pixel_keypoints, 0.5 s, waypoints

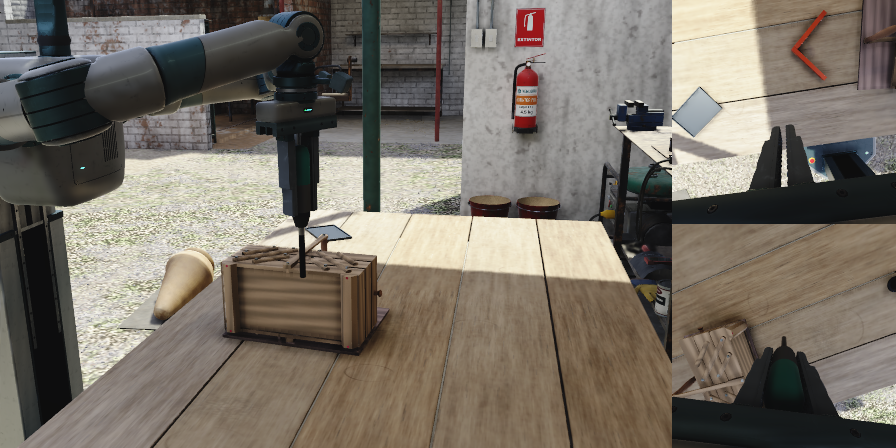R -57 -30 1088, 2 96 27, -68 21 -70, 33. L -102 -167 1700, 1 96 27, -24 26 -93, 7. Base. Camera 1329, -2 -96 -26

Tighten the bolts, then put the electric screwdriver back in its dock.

R412397303431528303402536312 L457325500455400498460396502 B500500500
